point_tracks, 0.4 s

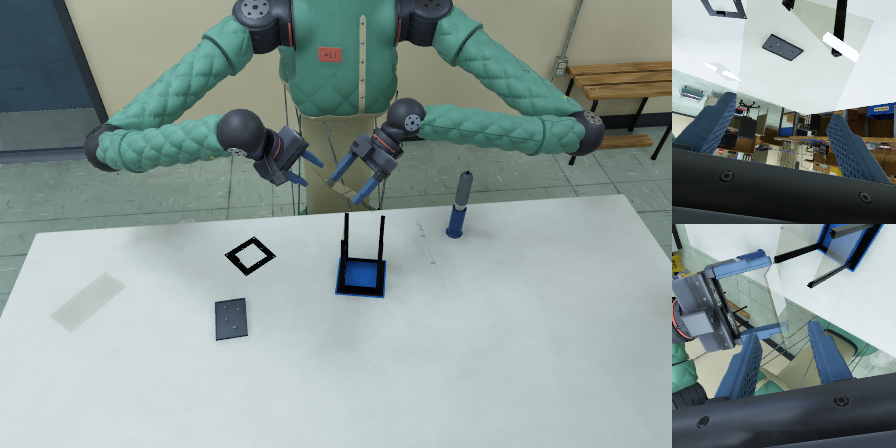R -58 -114 1144, 58 28 76, -64 73 22, 44. L 26 -86 1224, -64 74 22, 50 62 -61, 85. Base. Camera 1114, -1 -70 -72
0: (271.8, 149.6, 1.052)
1: (318.1, 159.9, 1.137)
2: (299.6, 181.9, 1.151)
10: (379.5, 146.7, 1.197)
11: (357.9, 199.4, 1.192)
12: (334.6, 173.6, 1.256)
base: (0.000, 0.000, 0.000)

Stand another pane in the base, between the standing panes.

0: (272.5, 150.0, 1.054)
1: (318.3, 160.7, 1.138)
2: (300.7, 181.6, 1.152)
10: (379.5, 146.9, 1.197)
11: (356.4, 197.8, 1.196)
12: (336.1, 175.3, 1.252)
